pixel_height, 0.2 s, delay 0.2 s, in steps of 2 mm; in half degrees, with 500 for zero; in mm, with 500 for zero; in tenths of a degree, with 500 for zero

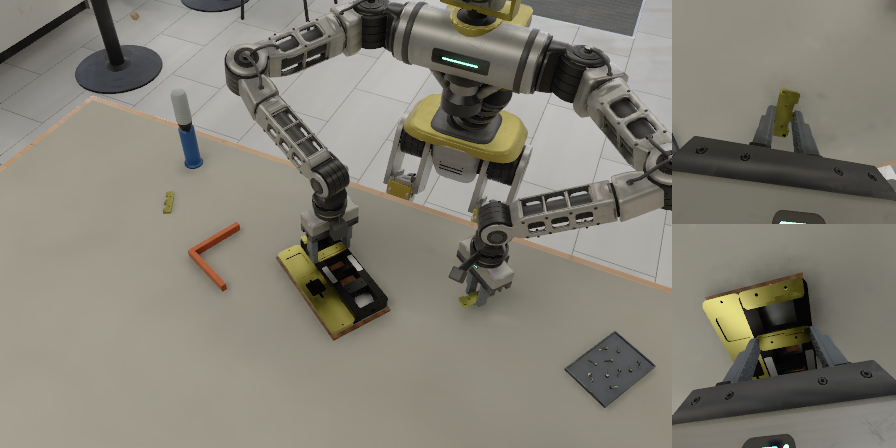R -12 992 841, 0 100 1, 85 0 52, 69. L 284 993 723, 1 100 -1, -46 1 89, 24. Base. Camera 1799, 0 74 68, 100 0 0

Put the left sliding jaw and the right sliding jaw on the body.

R329249402499500500511 L475293403500500500477 B500500500
